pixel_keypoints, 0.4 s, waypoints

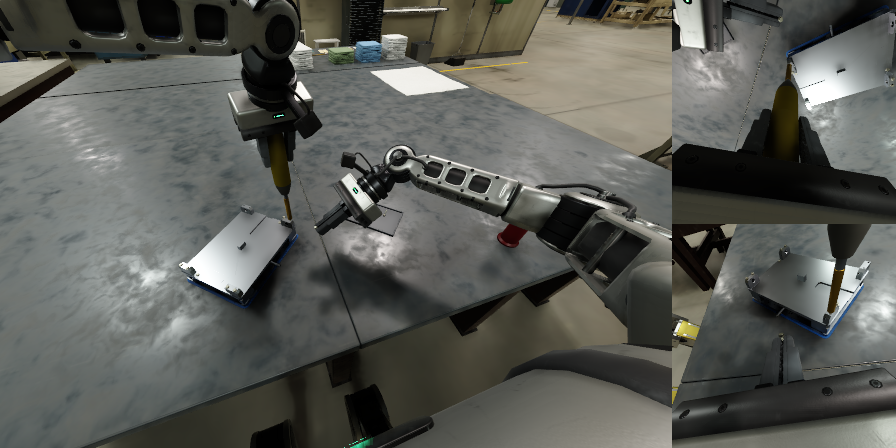R -30 8 509, -77 61 19, -38 -67 63, 2. L -109 -126 435, -15 45 88, -88 35 -33, 34. Base. Head -18 47. Camera 460, 0 -68 -73

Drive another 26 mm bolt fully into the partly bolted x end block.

R523466488476515483474507476 L434308498436401512446396486 B500500500 E500500
